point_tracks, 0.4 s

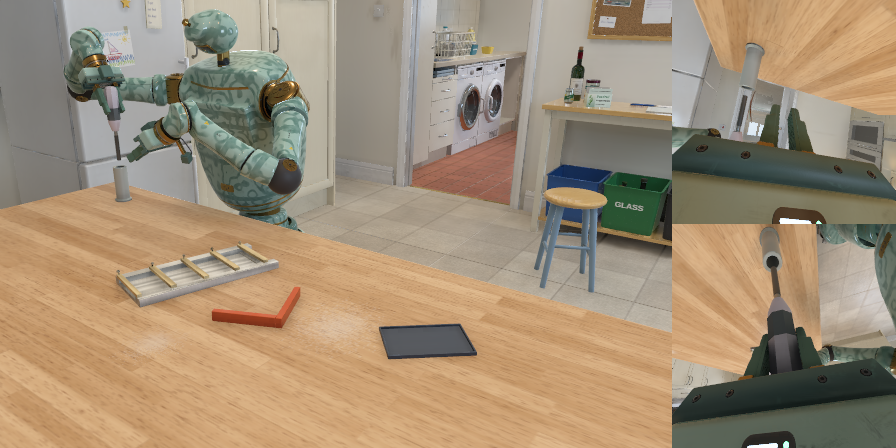R -630 -326 1665, 38 92 -5, 68 -24 69, 33. L -542 -182 1583, -77 42 48, -38 30 -88, 13. Base. Camera 1286, 1 -94 -33
0: (97.6, 69.5, 1.671)
1: (104.1, 109.0, 1.646)
2: (121.7, 106.9, 1.683)
10: (162.0, 133.5, 1.526)
11: (129.7, 156.7, 1.568)
12: (138.0, 154.3, 1.597)
base: (0.000, 0.000, 0.000)

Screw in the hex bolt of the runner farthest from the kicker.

0: (97.4, 67.0, 1.669)
1: (105.6, 106.2, 1.648)
2: (119.9, 104.6, 1.678)
10: (162.0, 133.6, 1.526)
11: (129.7, 156.7, 1.568)
12: (138.1, 154.3, 1.597)
